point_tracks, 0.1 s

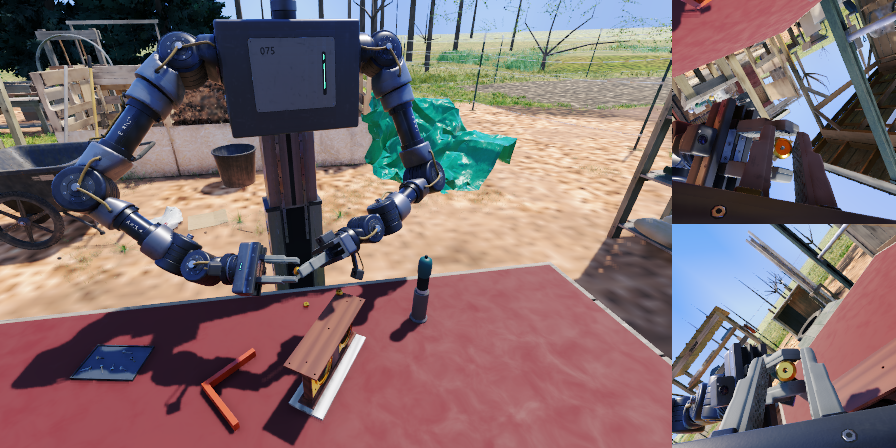R -93 98 701, 98 -1 -20, -6 93 -36, 29. L -74 103 709, -71 43 -57, 48 -29 -82, 17. Base. Camera 665, -2 -88 -48
0: (239.2, 268.2, 0.724)
1: (292.5, 257.7, 0.710)
2: (290.0, 280.5, 0.692)
10: (339.7, 244.9, 0.777)
11: (304.2, 269.3, 0.694)
12: (297.4, 272.2, 0.725)
base: (0.000, 0.000, 0.000)

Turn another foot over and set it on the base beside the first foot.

0: (239.0, 268.1, 0.724)
1: (292.5, 257.1, 0.710)
2: (289.8, 281.1, 0.691)
10: (339.6, 244.8, 0.777)
11: (302.5, 269.9, 0.701)
12: (298.8, 271.5, 0.718)
